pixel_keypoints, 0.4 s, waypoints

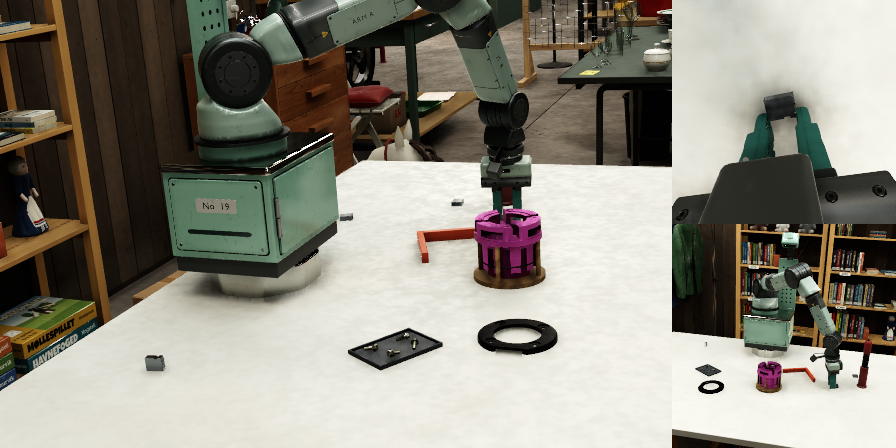R 340 -13 1981, 10 92 38, 97 -2 -23, 25. Camera 603, -8 -95 -29

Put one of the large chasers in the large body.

R666386493663474489673474492
